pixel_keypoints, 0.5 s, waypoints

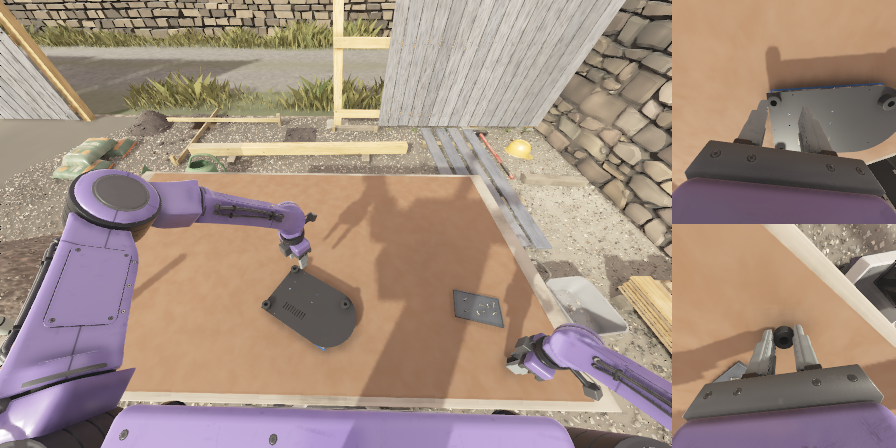R 502 386 640, 0 63 77, -70 55 -45, 27. L -124 116 763, 0 64 77, 70 55 -46, 44. Base. Camera 773, 0 -64 -77

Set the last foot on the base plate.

R638615562615623559614642561 L457519500 B500500500
